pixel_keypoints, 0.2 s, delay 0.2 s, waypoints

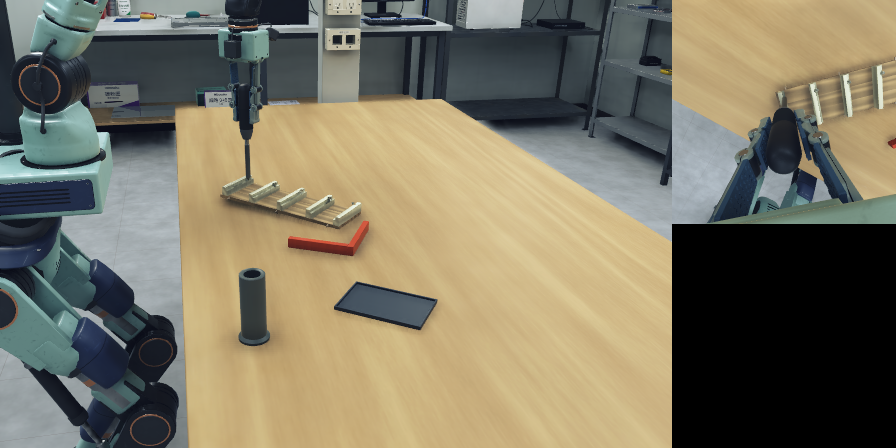R -204 -253 1531, -2 92 40, 88 21 -44, 32. Base. Camera 1330, 2 -92 -40

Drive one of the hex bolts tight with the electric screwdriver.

R408253500407331495413334505 B500500500
